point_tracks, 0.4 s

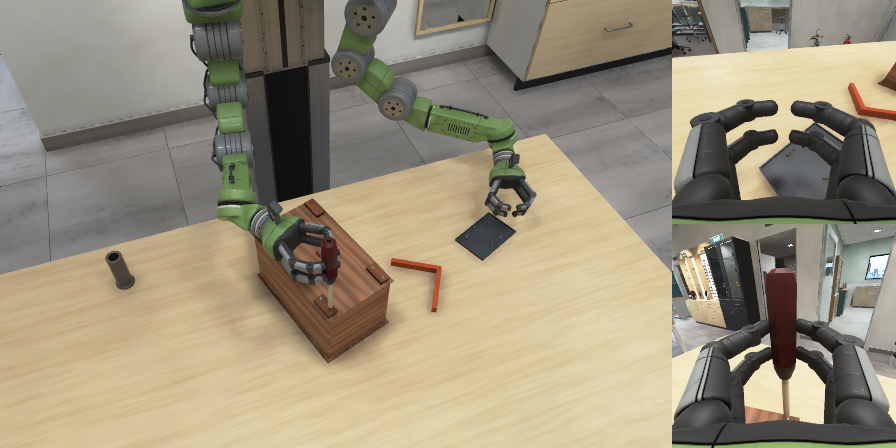R -16 75 1082, 76 45 -46, -64 60 -48, 23, tips 18 -20 145, 18 18 145, -18 19 145, -18 -20 145. L 463 -26 1506, 0 90 -43, -100 0 0, 12, tips 18 14 131, 18 -14 131, -18 -14 131, -18 14 131. Base. Camera 1988, 0 -65 -76
0: (280.7, 233.7, 1.138)
1: (333.7, 255.7, 1.093)
2: (319.0, 270.0, 1.072)
3: (0.018, -0.020, 0.145)
4: (0.018, 0.018, 0.145)
5: (-0.018, 0.019, 0.145)
6: (-0.018, -0.020, 0.145)
10: (505.5, 173.6, 1.557)
11: (505.1, 213.1, 1.506)
12: (517.3, 213.2, 1.506)
13: (0.018, 0.014, 0.131)
14: (0.018, -0.014, 0.131)
15: (-0.018, -0.014, 0.131)
16: (-0.018, 0.014, 0.131)
base: (0.000, 0.000, 0.000)

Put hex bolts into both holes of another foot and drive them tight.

0: (280.8, 235.2, 1.141)
1: (331.1, 259.5, 1.092)
2: (321.6, 268.8, 1.079)
3: (0.018, 0.003, 0.134)
4: (0.016, -0.015, 0.127)
5: (-0.020, -0.015, 0.127)
6: (-0.018, 0.014, 0.127)
10: (505.5, 173.6, 1.557)
11: (505.2, 213.1, 1.505)
12: (517.3, 213.1, 1.505)
14: (0.018, -0.014, 0.130)
